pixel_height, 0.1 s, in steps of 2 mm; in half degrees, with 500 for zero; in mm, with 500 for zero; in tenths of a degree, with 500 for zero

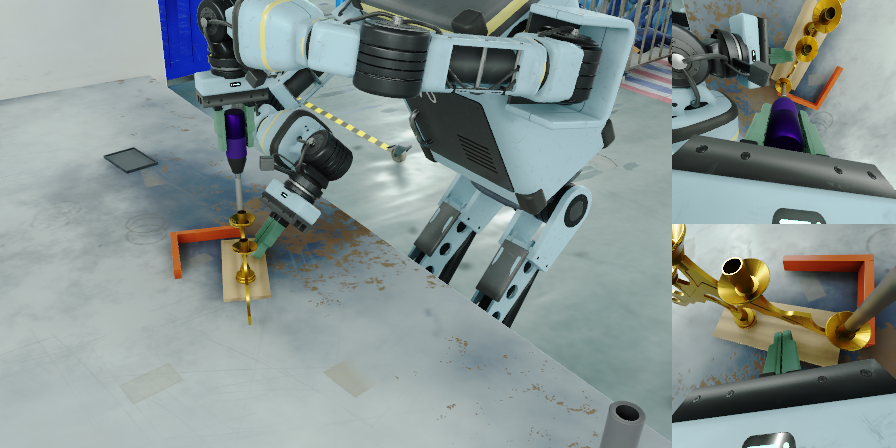R -136 661 1106, -59 69 -41, -56 1 83, 0. L -169 479 1165, 1 100 -1, -92 0 -39, 36. Base. Camera 1442, 0 48 88, 100 -1 0

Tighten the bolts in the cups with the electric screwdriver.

R256252387502500499505 L235140481500500500464 B500500500
